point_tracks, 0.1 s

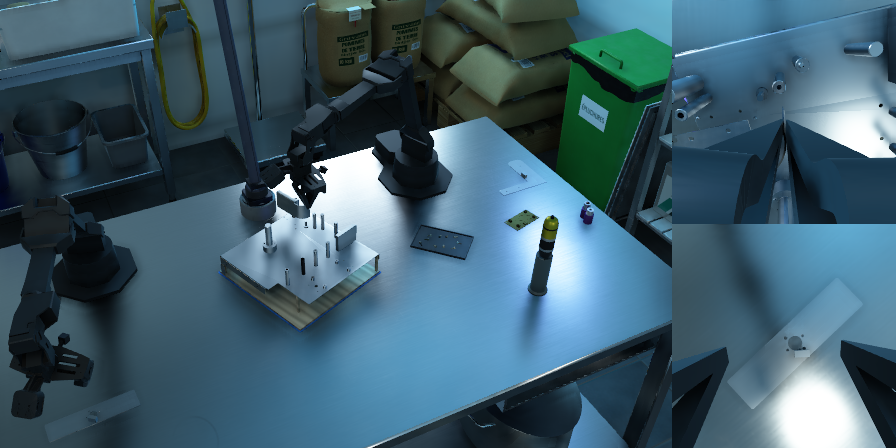R -526 307 1513, 9 50 86, 98 11 -17, 66. L -72 -47 1909, 2 78 62, 51 53 -68, 1. Camera 1308, -1 -78 -63
0: (44.6, 356.7, 1.410)
1: (50.3, 374.5, 1.521)
2: (90.2, 380.7, 1.506)
10: (303.8, 164.2, 1.835)
11: (308.1, 206.3, 1.902)
12: (304.0, 201.9, 1.917)

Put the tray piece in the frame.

0: (44.6, 356.8, 1.410)
1: (50.4, 374.5, 1.521)
2: (90.1, 380.8, 1.506)
10: (303.7, 168.1, 1.843)
11: (307.9, 209.7, 1.911)
12: (304.1, 205.6, 1.924)
